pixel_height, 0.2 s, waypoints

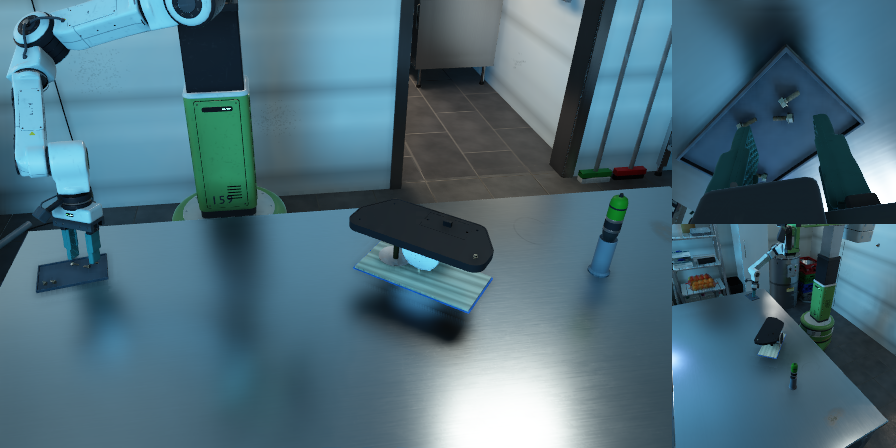R -560 804 1096, -4 99 -14, 96 0 -27, 44. Base. Camera 844, 0 55 84, 100 0 0

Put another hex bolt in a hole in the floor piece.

R083255037505500498495 B500500500
